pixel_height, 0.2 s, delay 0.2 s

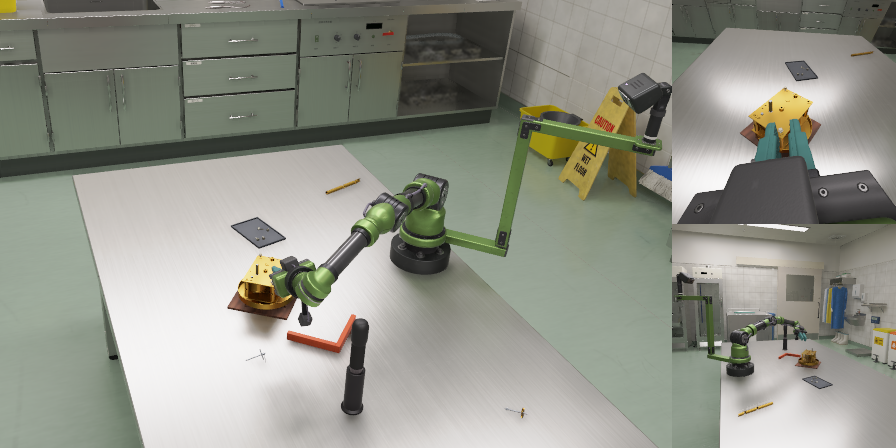R -66 918 1377, -34 38 86, 87 -22 45, 16. Camera 1079, 3 50 87, 100 -7 0

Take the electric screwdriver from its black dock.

R292272189487468459500
